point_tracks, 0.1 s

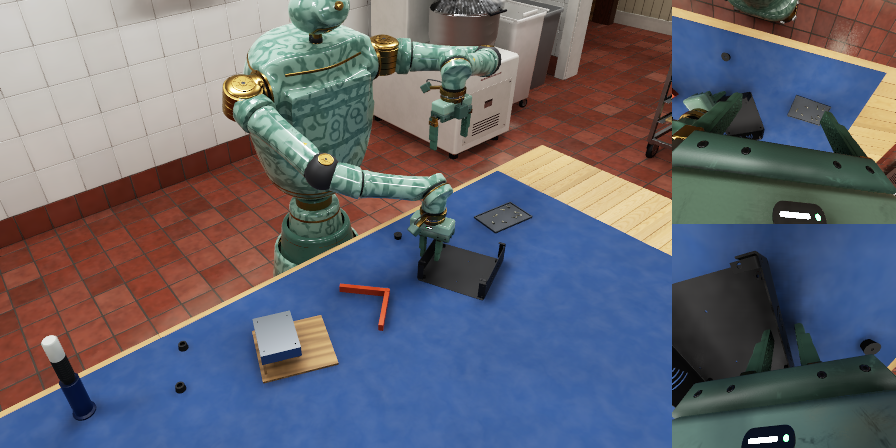R 260 83 1542, 5 80 59, -87 -26 42, 30. L 319 -241 1574, 5 81 59, 81 -38 45, 110. Base. Camera 1008, -5 -81 -59
0: (431.7, 217.7, 1.471)
1: (437.9, 255.5, 1.531)
2: (420.7, 250.4, 1.552)
10: (451.3, 97.6, 1.503)
11: (464.3, 130.6, 1.603)
12: (431.3, 144.8, 1.544)
base: (0.000, 0.000, 0.000)

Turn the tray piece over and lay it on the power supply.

0: (431.6, 218.5, 1.473)
1: (437.9, 256.3, 1.533)
2: (420.7, 251.2, 1.554)
10: (451.3, 97.5, 1.504)
11: (464.2, 130.6, 1.604)
12: (431.3, 144.7, 1.544)
